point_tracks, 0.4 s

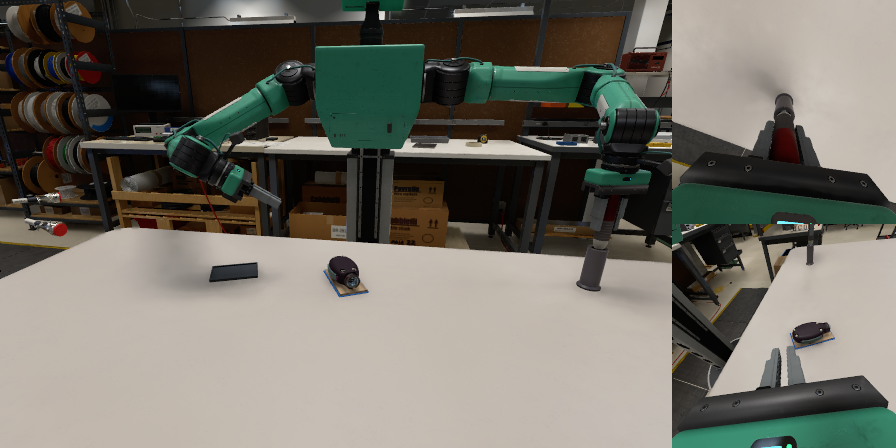R -146 -53 849, 83 46 31, 18 32 -93, 10. L 592 1 784, 0 95 33, -100 3 -9, 30. Base. Camera 1170, 0 -95 -33
0: (227.3, 175.7, 0.811)
1: (273.8, 199.2, 0.863)
2: (274.1, 202.4, 0.835)
10: (617.7, 169.3, 0.745)
11: (593.0, 223.8, 0.782)
12: (614.0, 223.2, 0.786)
base: (0.000, 0.000, 0.000)

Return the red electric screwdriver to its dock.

0: (227.2, 175.8, 0.811)
1: (273.8, 199.2, 0.863)
2: (274.0, 202.4, 0.835)
10: (616.8, 171.1, 0.746)
11: (598.5, 225.3, 0.785)
12: (606.9, 225.0, 0.786)
